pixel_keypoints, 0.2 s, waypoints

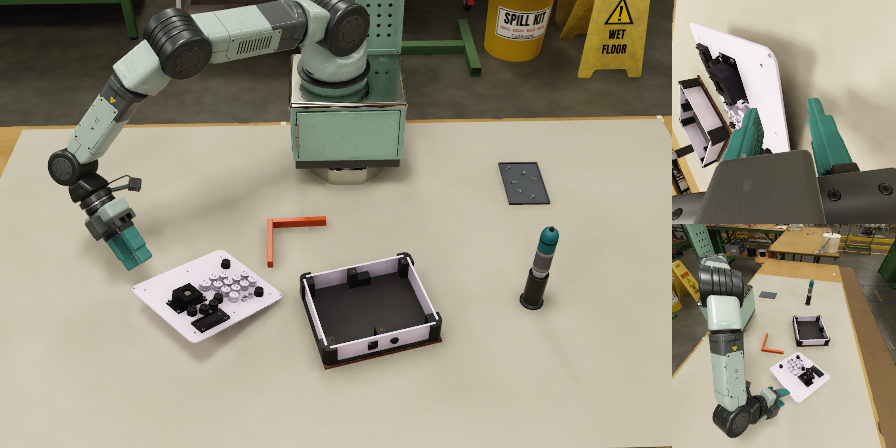R -399 71 1481, 53 84 12, -67 32 67, 42. Camera 1168, 0 -72 -70

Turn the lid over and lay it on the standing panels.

R268491523309548508298570508
